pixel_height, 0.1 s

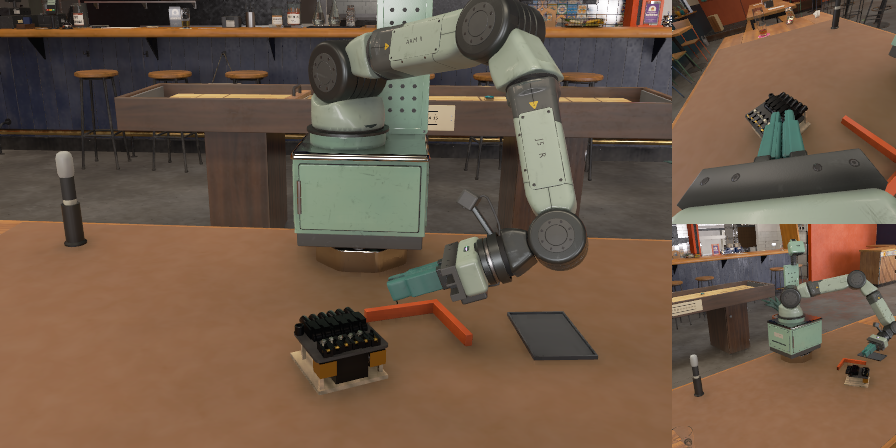R 87 378 845, -90 38 20, 22 0 98, 6. Camera 502, 0 32 95, 100 0 0

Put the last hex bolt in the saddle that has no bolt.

R381294117505514516494
